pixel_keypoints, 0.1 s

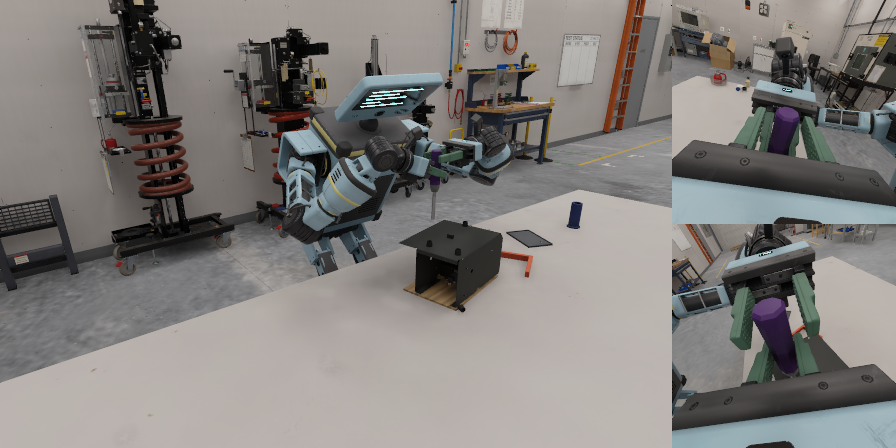R 288 -145 1170, 83 17 53, 47 29 -83, 27. L 277 -186 1147, -88 27 -40, -47 -30 83, 51. Base. Camera 624, -4 -94 -35

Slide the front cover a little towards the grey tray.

R569407500597421491603423510 L630387500590397497605402503 B500500500
